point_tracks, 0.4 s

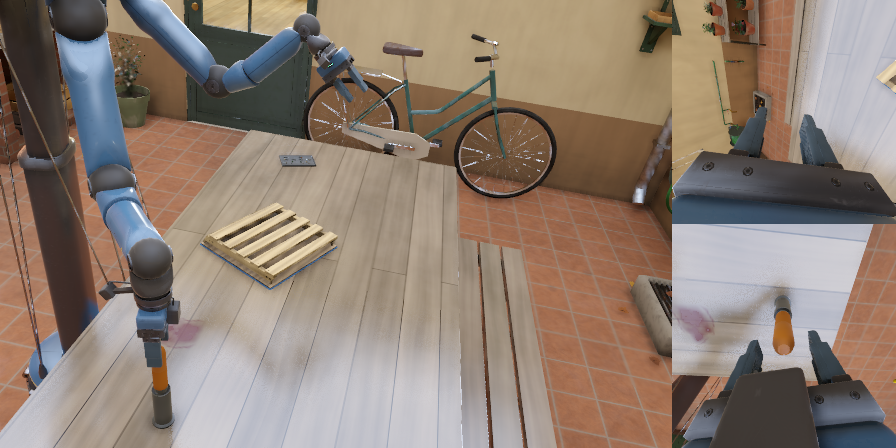R -358 249 1100, -11 84 53, 9 54 -84, 62. L 59 -380 1579, 62 71 32, -74 41 54, 44. Base. Camera 1065, 12 -84 -54
0: (153.1, 301.3, 1.036)
1: (160.6, 332.4, 1.134)
2: (153.0, 362.3, 1.066)
10: (329.3, 57.6, 1.541)
11: (346.9, 97.2, 1.596)
12: (363.8, 85.3, 1.561)
base: (0.000, 0.000, 0.000)

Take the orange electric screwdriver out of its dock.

0: (153.7, 309.5, 1.048)
1: (160.4, 342.3, 1.140)
2: (154.5, 366.5, 1.085)
10: (329.3, 57.5, 1.541)
11: (346.9, 97.2, 1.596)
12: (363.8, 85.2, 1.562)
